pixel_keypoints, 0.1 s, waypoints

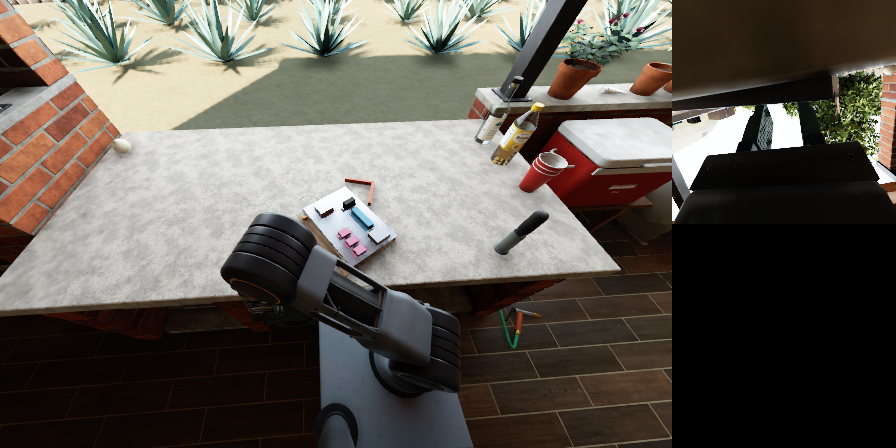R -211 133 743, -18 -43 89, -98 17 -12, 33. Base. Head -4 54. Camera 716, 0 -59 -81

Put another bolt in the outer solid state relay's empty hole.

R433597507441559505431561508 B500500500 E499500
